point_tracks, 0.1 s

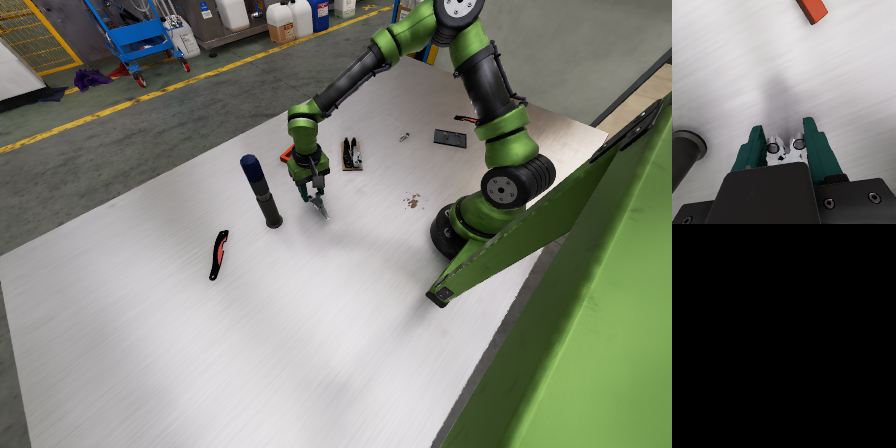R -68 -89 645, 0 54 84, 87 -42 27, 41. Camera 532, 0 -54 -84
0: (306.9, 159.4, 0.544)
1: (301.8, 196.0, 0.637)
2: (320.6, 187.9, 0.653)

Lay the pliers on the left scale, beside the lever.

0: (313.2, 140.8, 0.540)
1: (308.4, 179.3, 0.635)
2: (324.7, 173.6, 0.647)
